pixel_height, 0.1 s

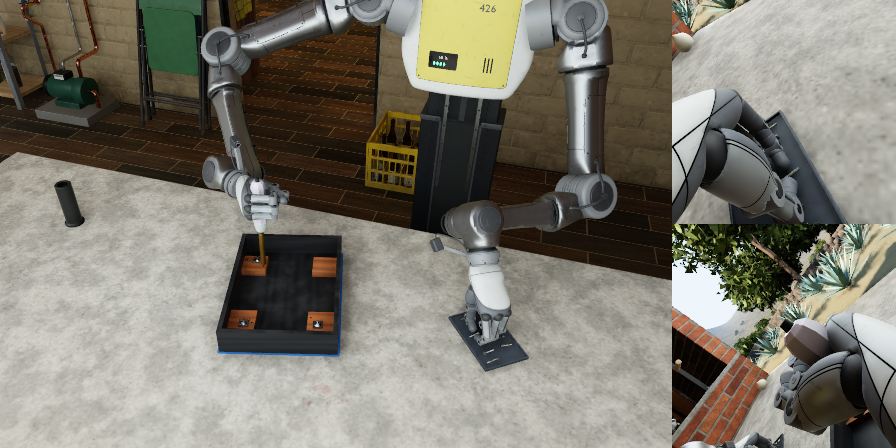R -88 655 973, 97 -2 -24, -24 -5 -97, 0, tips 23 66 114, 22 45 69, 6 44 69, -10 40 64. L 283 858 791, -5 100 -2, -26 0 97, 1, tips 18 -38 122, 19 -63 123, 7 -47 80, -11 -43 72. Base. Camera 863, 0 59 81, 100 0 0

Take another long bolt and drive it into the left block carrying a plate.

R291201206500500498500t501503498i500506493m500505496r499508493 L475334003500500500499t501498499i500501501m500500500r500500499
